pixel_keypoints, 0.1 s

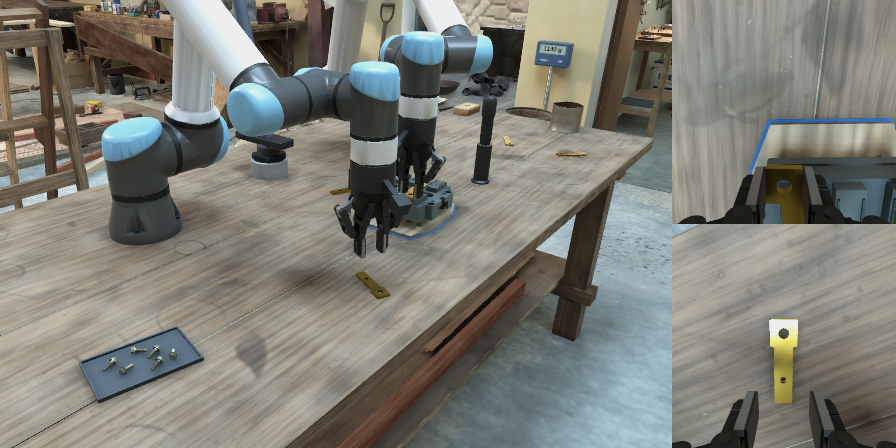R 61 30 960, 0 91 42, -88 20 -42, 34. L 153 -77 1134, -2 90 43, -81 -27 52, 23. Camera 520, 1 -91 -42

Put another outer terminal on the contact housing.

R537428501547520500520530500 L577361504566444501580449505
